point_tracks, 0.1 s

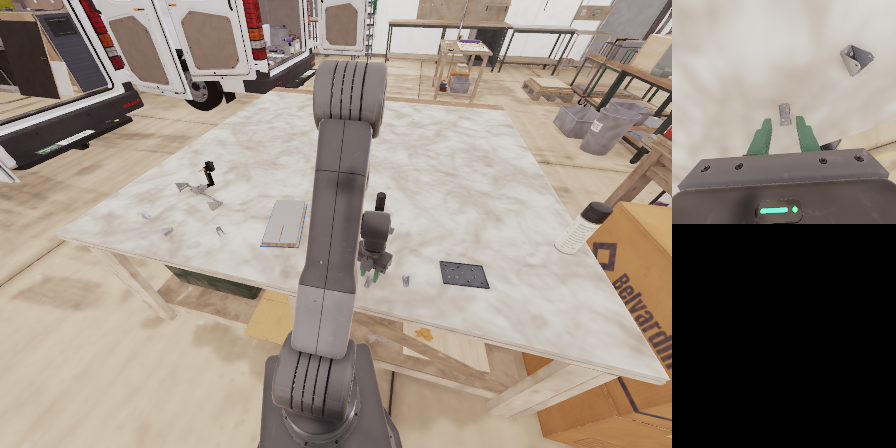R 110 169 836, 0 73 68, 83 38 -41, 34. Base. Camera 736, 0 -73 -68
0: (372.0, 250.3, 0.755)
1: (361.2, 270.6, 0.847)
2: (375.8, 278.4, 0.825)
base: (0.000, 0.000, 0.000)

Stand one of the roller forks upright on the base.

0: (371.8, 253.2, 0.762)
1: (361.1, 273.0, 0.855)
2: (375.6, 280.7, 0.832)
